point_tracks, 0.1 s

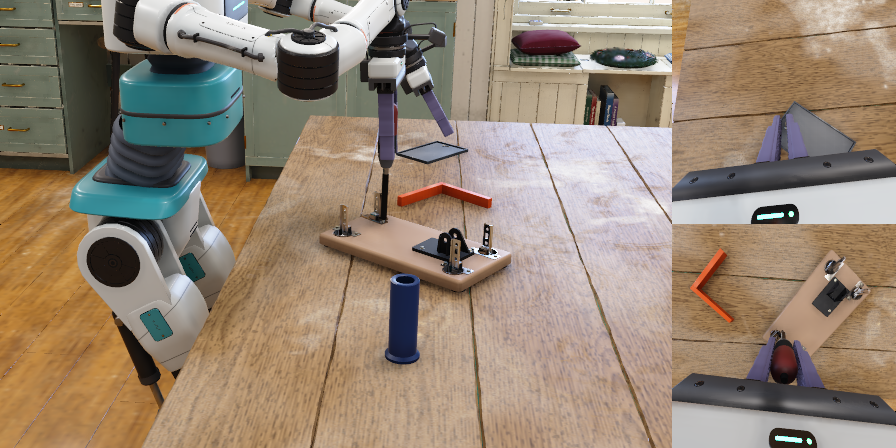R 93 -131 1593, 4 94 34, -18 34 -92, 33. L 263 -225 2152, 49 82 29, -4 36 -93, 11. Base. Camera 619, 1 -93 -36
0: (386.6, 80.9, 1.552)
1: (389.8, 144.6, 1.617)
2: (385.8, 152.7, 1.569)
10: (422.5, 84.6, 2.117)
11: (446.4, 130.0, 2.138)
12: (445.4, 126.6, 2.167)
base: (0.000, 0.000, 0.000)

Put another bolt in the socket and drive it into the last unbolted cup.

0: (387.0, 84.4, 1.554)
1: (389.0, 150.4, 1.604)
2: (387.5, 153.5, 1.586)
10: (422.6, 84.6, 2.117)
11: (446.5, 129.9, 2.138)
12: (445.5, 126.6, 2.166)
